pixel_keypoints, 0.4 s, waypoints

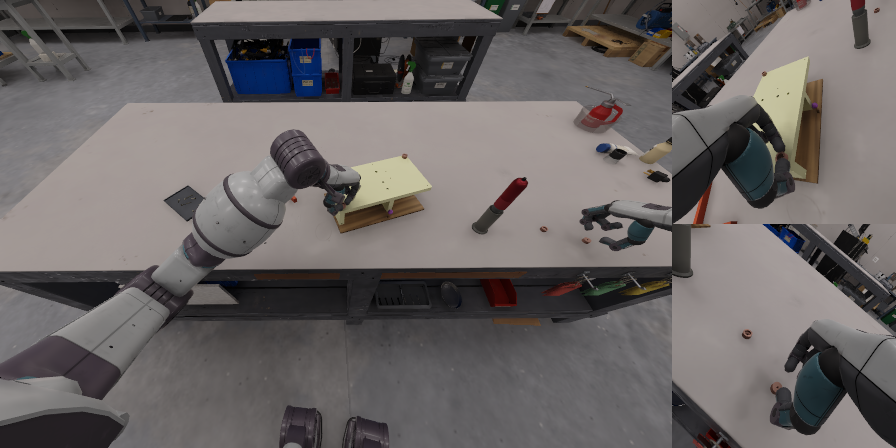R 780 35 675, -1 59 81, -25 -78 57, 16, tips 24 33 133, 26 83 136, 8 55 93. L 19 -51 647, 0 59 81, -64 62 -45, 3, tips 24 -41 133, 27 -74 135, 9 -56 78. Base. Head 8 54. Camera 597, 0 -59 -81

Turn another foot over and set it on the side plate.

R798479501759522504751511497t500500500i500499500m500499500 L507425499504475502507471496t500495498i500505498m500500500 B500500500 E499500
